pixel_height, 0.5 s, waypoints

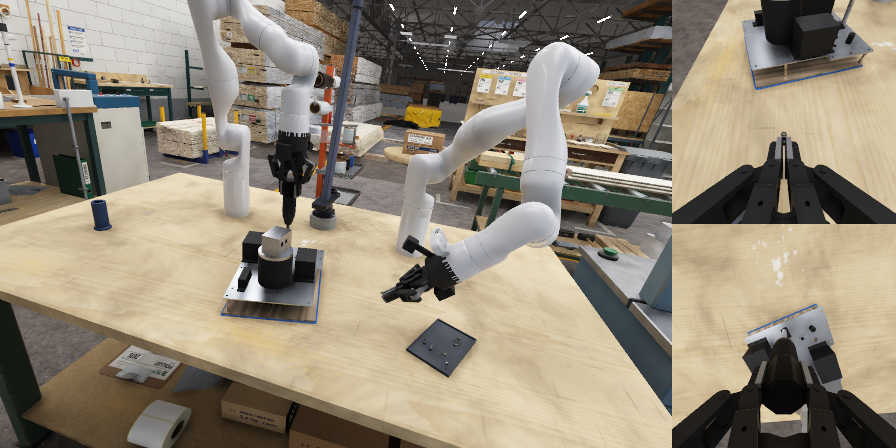R -94 268 852, -1 100 0, 92 1 -40, 34. L 171 415 617, -69 70 20, 28 0 96, 2. Camera 501, 4 39 92, 99 -10 0

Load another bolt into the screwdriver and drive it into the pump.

R289185236500500500490 L392293086500500500498
